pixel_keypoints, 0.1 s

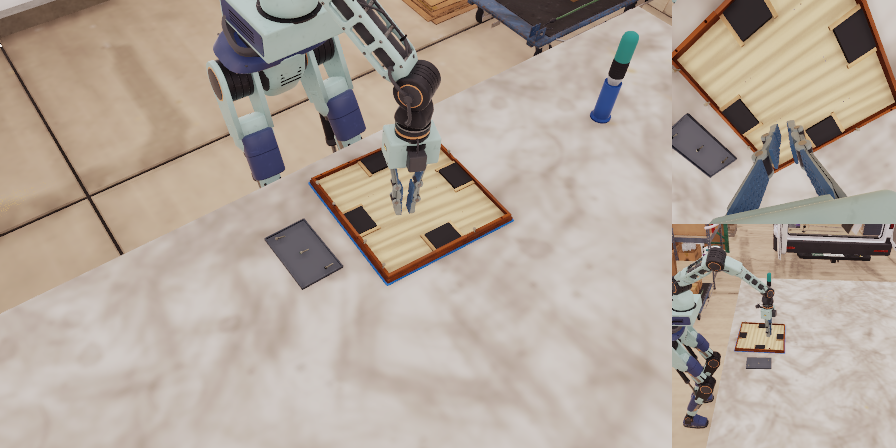R 136 -42 1348, 0 69 73, 98 -14 13, 14. Base. Camera 1099, -1 -63 -78

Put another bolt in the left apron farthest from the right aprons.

R547412490531466503551468500 B500500500
